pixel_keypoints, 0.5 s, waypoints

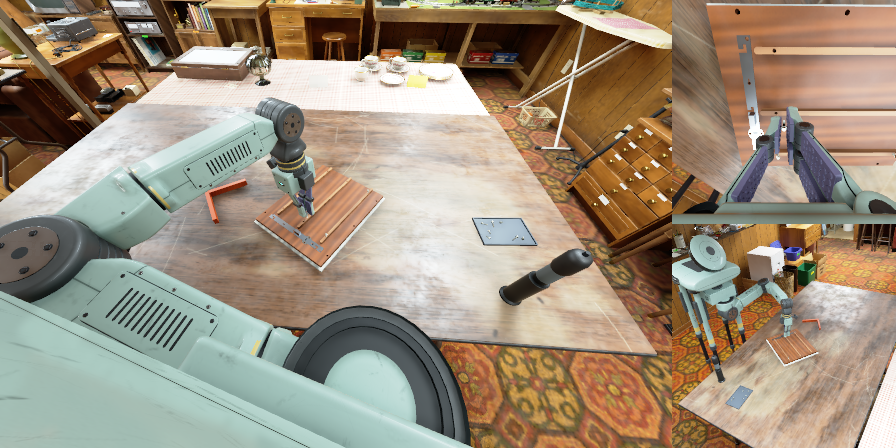R -86 -40 612, 8 64 77, 61 -64 47, 6. Base. Head 19 53. Camera 1299, 0 -60 -80

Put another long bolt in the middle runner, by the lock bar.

R454430511461485510466479504
